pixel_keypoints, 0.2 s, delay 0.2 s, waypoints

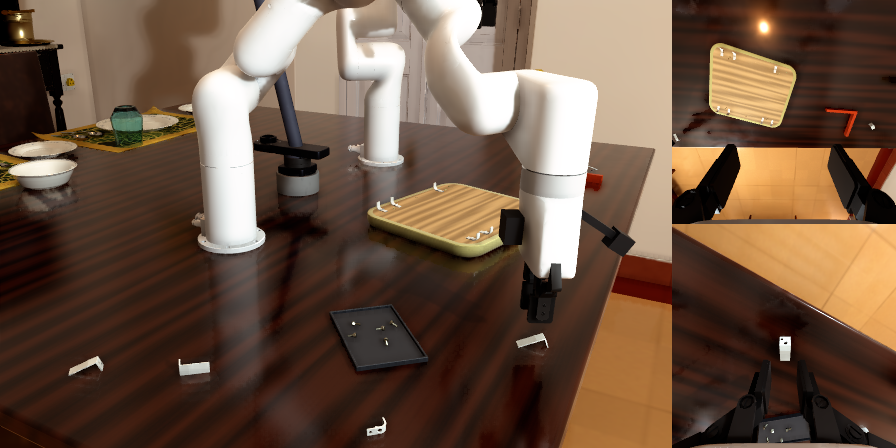R 264 98 827, 0 94 35, -3 35 -94, 28. L 292 -408 1271, 0 94 35, 48 -30 82, 89. Camera 454, 0 -93 -35

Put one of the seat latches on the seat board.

R723510509
